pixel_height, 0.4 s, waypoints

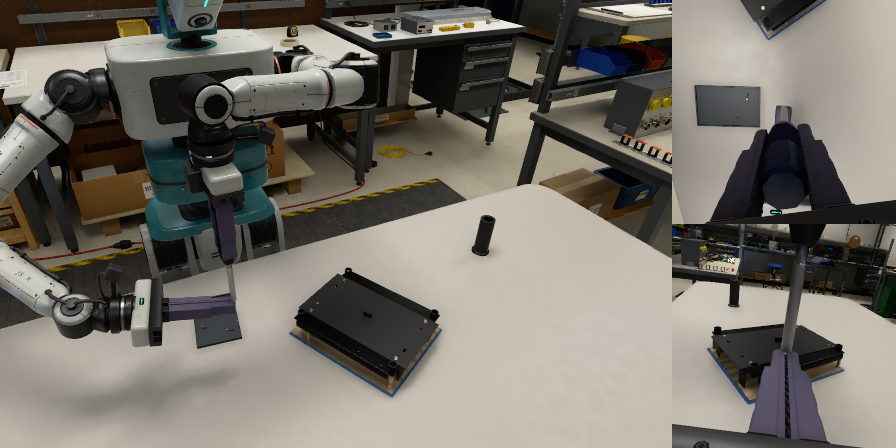R -190 626 633, 95 14 27, 27 0 -96, 1. L -180 485 636, 0 100 0, 48 0 -88, 29. Base. Camera 782, 1 57 82, 100 -2 0

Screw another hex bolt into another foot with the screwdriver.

R228304157500500500499 L225245296500399499471 B500500500
